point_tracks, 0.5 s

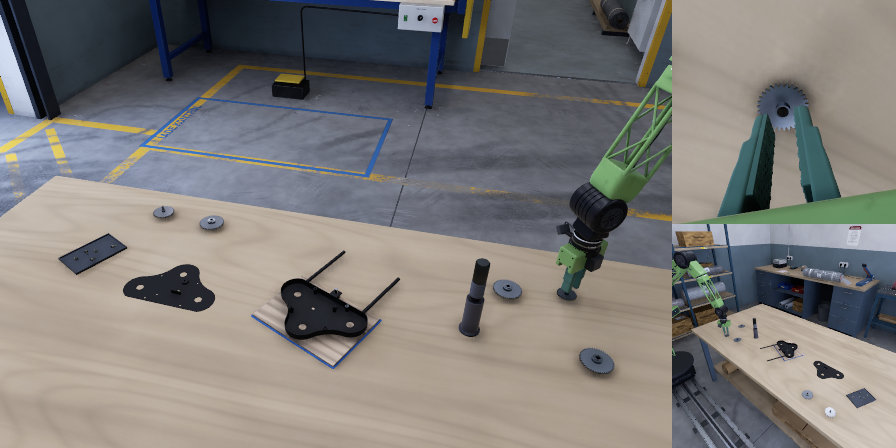R 572 160 1315, 0 81 58, 86 -29 41, 19. Base. Camera 923, 0 -81 -59
0: (581.8, 249.8, 1.245)
1: (562.9, 290.9, 1.307)
2: (573.9, 285.4, 1.323)
base: (0.000, 0.000, 0.000)

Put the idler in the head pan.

0: (578.8, 256.1, 1.258)
1: (560.3, 296.5, 1.320)
2: (571.2, 291.1, 1.336)
